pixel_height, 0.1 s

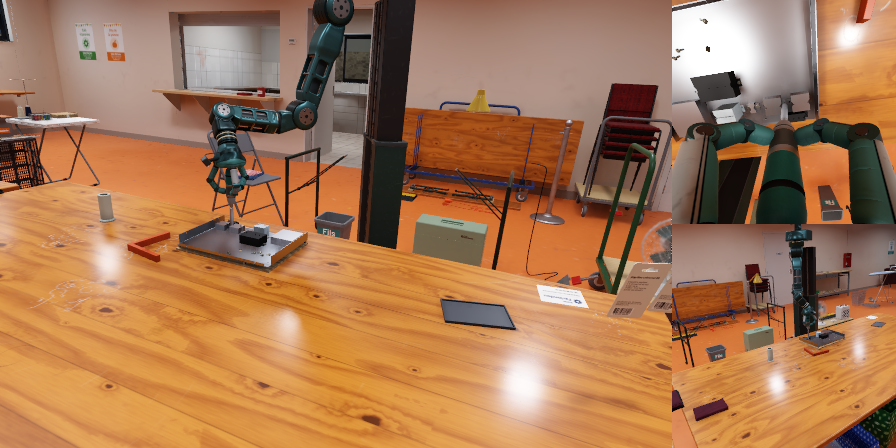R -307 365 1247, 1 100 0, -47 1 88, 24, tips 0 -21 135, 18 10 134, -17 10 133. Base. Camera 494, 2 34 94, 100 -5 0

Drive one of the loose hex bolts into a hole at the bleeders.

R230194129499500497485t500513491i486483486m509497494 B500500500
